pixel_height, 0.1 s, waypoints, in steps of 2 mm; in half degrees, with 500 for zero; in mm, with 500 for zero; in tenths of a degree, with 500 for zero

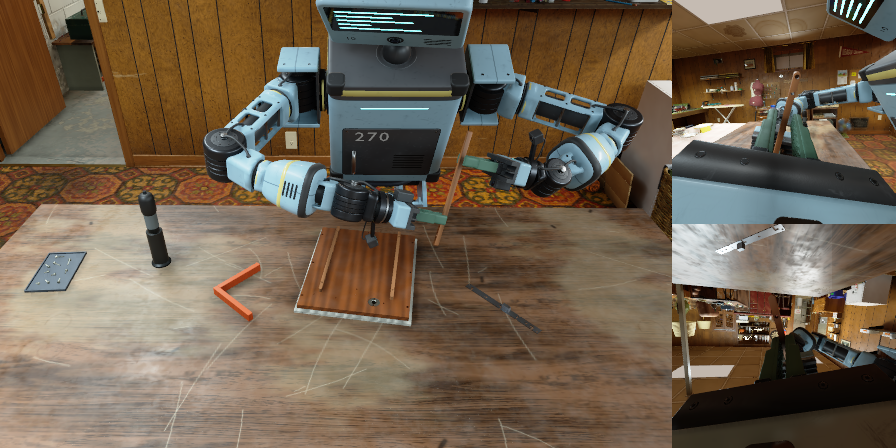R 224 635 951, 95 28 12, -20 28 94, 6. L 276 516 996, -95 -27 -12, -20 28 94, 20. Base. Camera 1587, 0 56 83, 100 0 0

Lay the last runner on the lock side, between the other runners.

R438217476501500501494 L471161533500500500500 B499500500
